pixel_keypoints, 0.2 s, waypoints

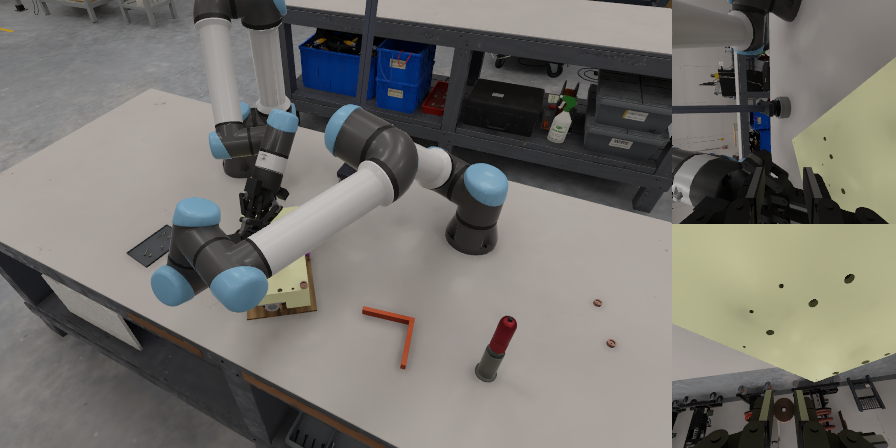R -211 6 1069, -29 96 7, 84 29 -47, 18. L -173 26 982, 43 -30 85, -15 90 40, 34. Camera 911, -2 -72 -69

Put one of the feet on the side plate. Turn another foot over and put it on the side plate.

R442435505421498487430503491 L393543500425530500427500500
